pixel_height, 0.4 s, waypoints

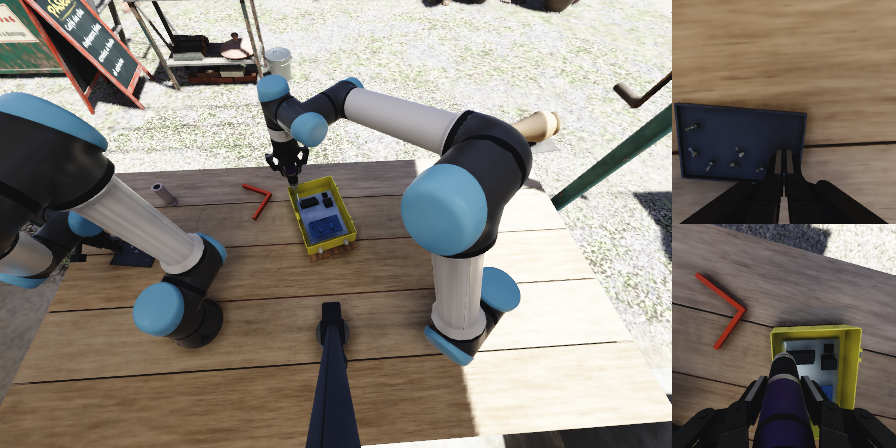R -150 637 573, 0 100 0, 96 0 30, 44. L -772 806 367, 0 100 -2, -100 0 -1, 2. Camera 847, 0 87 50, 100 0 0

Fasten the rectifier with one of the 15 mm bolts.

R290168214500500500491 L113246046500500500498
